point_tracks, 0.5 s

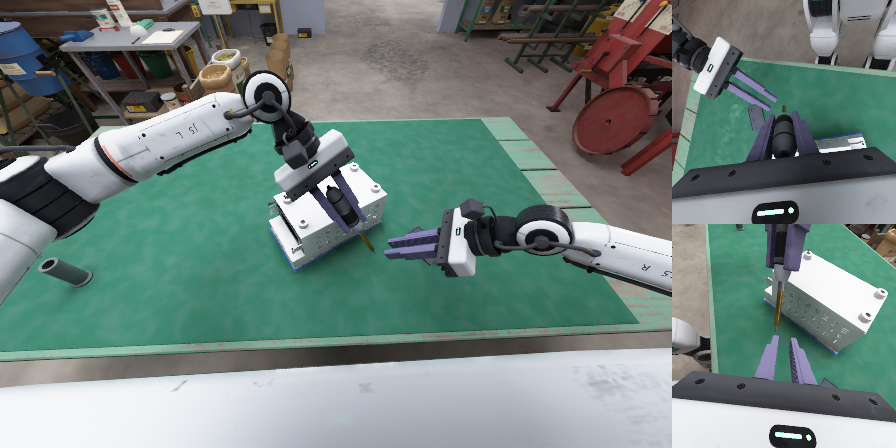R 132 57 518, -67 19 72, 37 -75 55, 20. L 33 -7 459, 51 65 56, -81 58 6, 30. Base. Camera 590, 0 -59 -81
0: (445.0, 240.9, 0.432)
1: (389.8, 255.0, 0.507)
2: (393.9, 240.8, 0.529)
10: (319.2, 174.2, 0.391)
11: (341.4, 226.7, 0.460)
12: (361.2, 212.6, 0.457)
base: (0.000, 0.000, 0.000)

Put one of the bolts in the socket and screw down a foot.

0: (398.6, 189.3, 0.432)
1: (361.1, 225.3, 0.513)
2: (370.0, 205.8, 0.549)
10: (261.9, 206.3, 0.364)
11: (300.7, 252.8, 0.431)
12: (309.1, 246.8, 0.430)
